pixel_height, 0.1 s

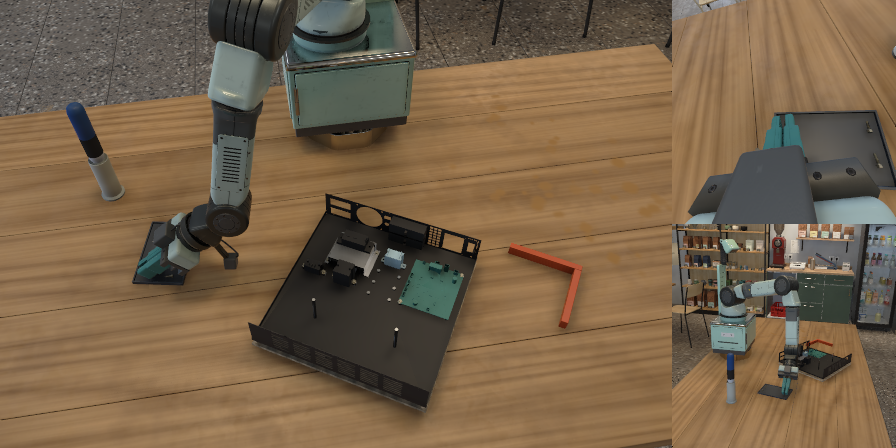R -366 866 630, -77 64 -8, -10 0 99, 6. Camera 892, -2 76 64, 100 2 0

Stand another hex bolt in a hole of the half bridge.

R150261043503494497499
